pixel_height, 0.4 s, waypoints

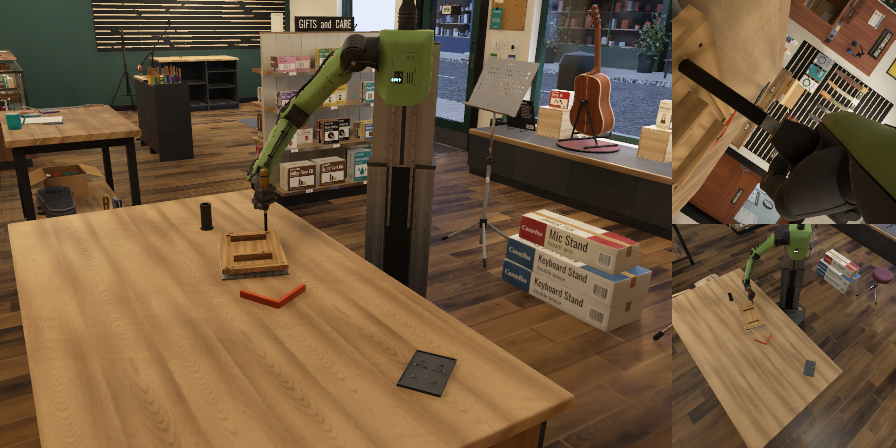R -263 596 1833, -43 4 -90, 90 3 -42, 0, tips 35 64 102, 20 39 67, 6 37 67, -9 35 61. Base. Camera 750, 0 34 94, 100 -1 0

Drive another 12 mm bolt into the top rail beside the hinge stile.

R253202151499501500500t500501499i501508491m499508494r499507493 B500500500
